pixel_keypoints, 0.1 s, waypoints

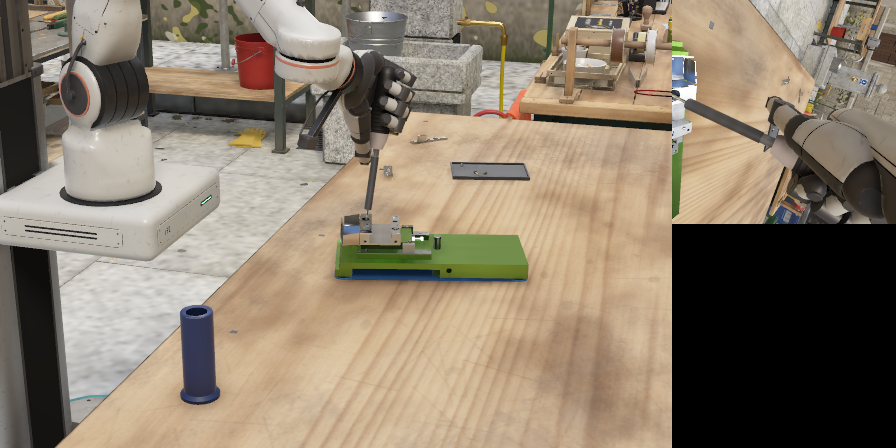R 142 -141 1737, 88 37 31, -27 -15 95, 0, tips 93 135 113, 31 50 92, 8 50 79, -17 49 74, -40 56 85. Base. Camera 1415, 0 -94 -34

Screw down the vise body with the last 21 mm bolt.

R522318500592365498587363501t498501500i500501497m500503500r499501498l500501499 B500500500
